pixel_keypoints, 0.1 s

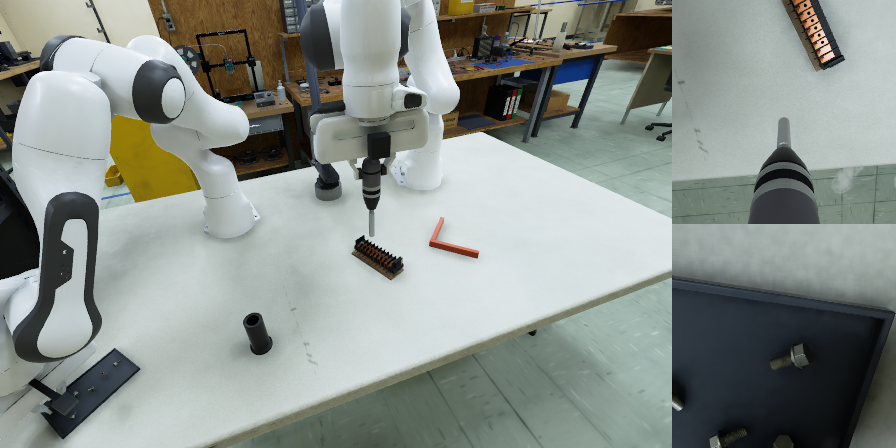R -537 338 594, 5 80 59, -38 57 -73, 8. L 65 -100 578, 7 81 58, 97 -19 14, 35. Camera 1360, -7 -81 -59

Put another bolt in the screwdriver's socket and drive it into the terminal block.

R178713501229749504211776497 L533318499539417495529419503
